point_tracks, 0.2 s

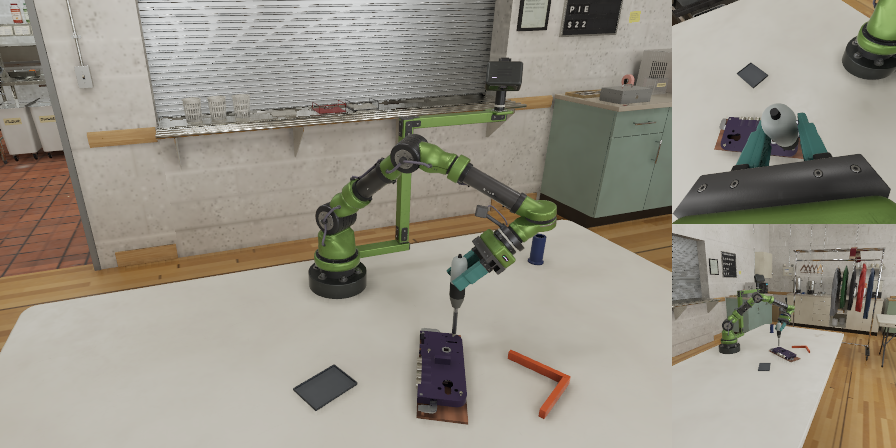R 269 119 1053, -74 62 24, -4 -40 92, 38. Camera 725, -2 -91 -40
0: (501.0, 243.3, 1.024)
1: (459.9, 283.4, 1.026)
2: (452.7, 270.1, 1.079)

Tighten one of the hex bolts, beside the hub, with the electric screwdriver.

0: (500.9, 244.6, 1.025)
1: (459.1, 283.3, 1.032)
2: (453.2, 272.4, 1.076)
